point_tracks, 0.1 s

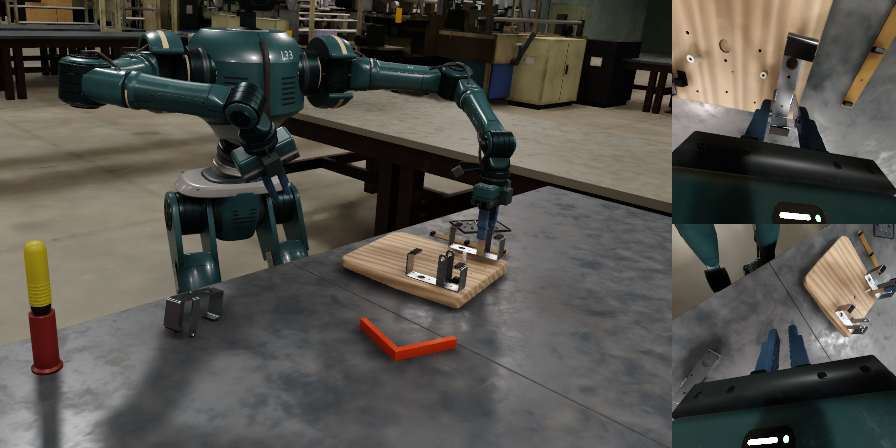R -108 -64 1241, 21 65 73, 87 -46 16, 15. L 352 18 1513, -6 94 33, 59 -23 77, 36. Base. Camera 1353, 5 -94 -33
0: (260.3, 143.6, 1.154)
1: (270.7, 193.9, 1.238)
2: (286.6, 185.9, 1.244)
10: (492.0, 181.3, 1.473)
11: (489.8, 227.7, 1.534)
12: (479.8, 233.5, 1.491)
base: (0.000, 0.000, 0.000)

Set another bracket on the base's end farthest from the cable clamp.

0: (260.0, 143.7, 1.154)
1: (270.4, 194.0, 1.239)
2: (286.4, 185.9, 1.244)
10: (491.5, 182.5, 1.475)
11: (486.2, 230.7, 1.522)
12: (482.6, 232.8, 1.507)
